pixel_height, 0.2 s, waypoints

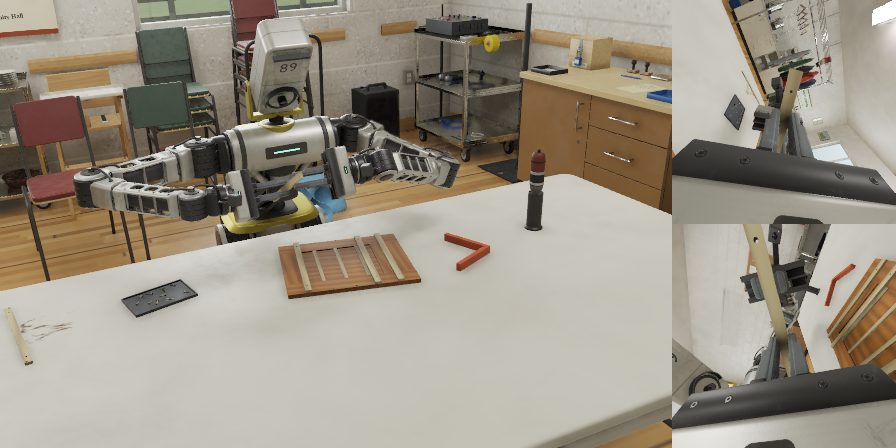R -150 517 1428, 92 0 39, 19 87 -46, 13. L -108 481 1379, -92 0 -38, -20 -86 47, 14. Base. Camera 734, -2 39 92, 100 5 0

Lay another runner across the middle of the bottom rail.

R282188217500500500519 L297179253500500500487 B500500500
